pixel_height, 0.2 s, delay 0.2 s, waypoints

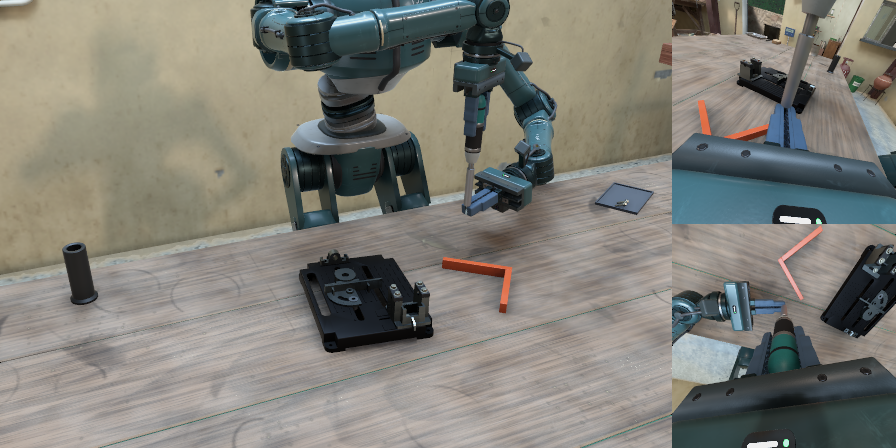R 255 379 1135, 0 100 -1, -61 0 -79, 30. L 263 548 1141, -78 17 -60, -61 0 79, 4. Base. Camera 655, 0 45 89, 100 0 0

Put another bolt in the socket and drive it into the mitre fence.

R474126276500500500470 L470207108500500501514 B500500500
